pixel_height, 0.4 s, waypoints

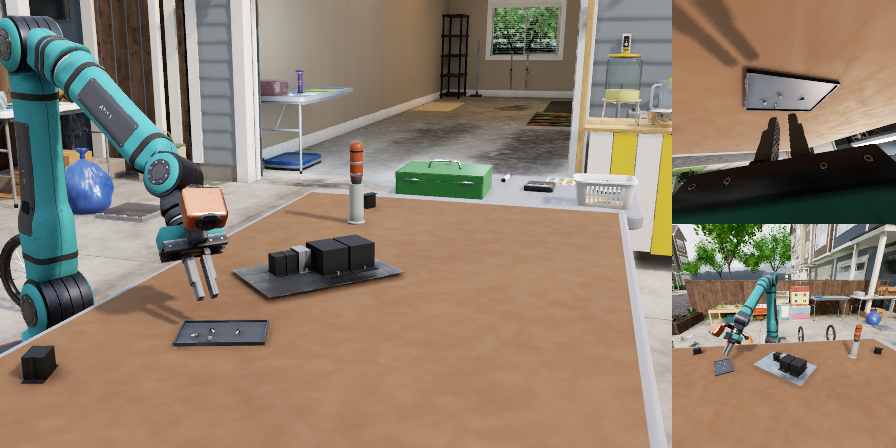R -221 408 1141, 32 76 -56, 87 -1 50, 14. Camera 475, 0 25 97, 100 0 0

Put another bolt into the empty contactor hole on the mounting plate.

R210321019474502486500
